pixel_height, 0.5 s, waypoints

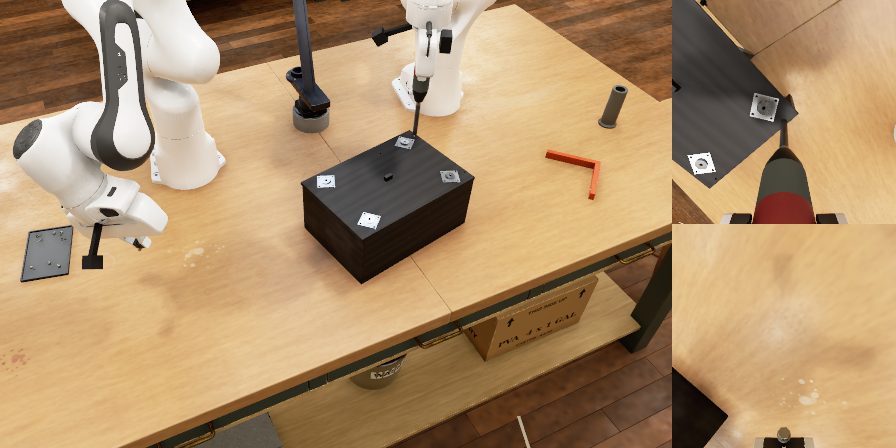R -368 844 789, 42 91 4, -87 39 31, 2. L 183 681 1139, 0 100 0, 9 0 100, 35. Camera 998, 0 71 70, 100 0 0

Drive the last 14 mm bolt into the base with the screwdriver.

R172231176484460491501 L421068313500500500465
